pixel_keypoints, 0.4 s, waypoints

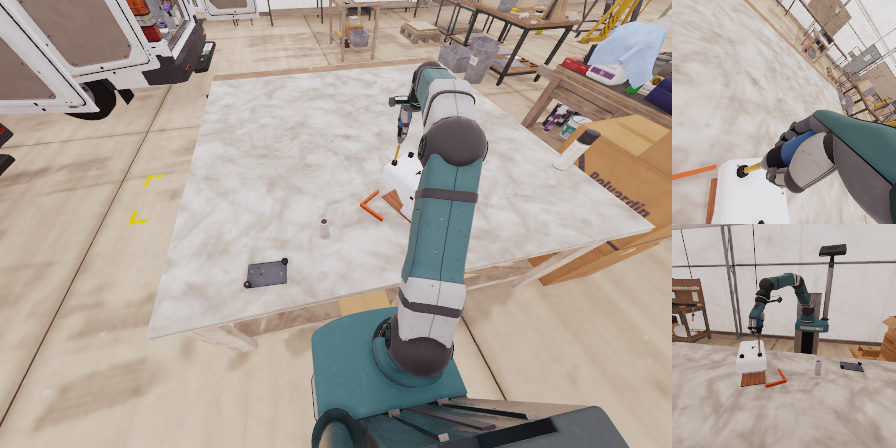R 248 -339 828, 4 66 75, 9 -75 66, 28, tips 16 27 124, 24 70 125, 6 69 125. Base. Camera 801, 0 -59 -80

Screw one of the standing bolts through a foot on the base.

R572312504566367509565361498t503528490i498488497m500486495 B500500500
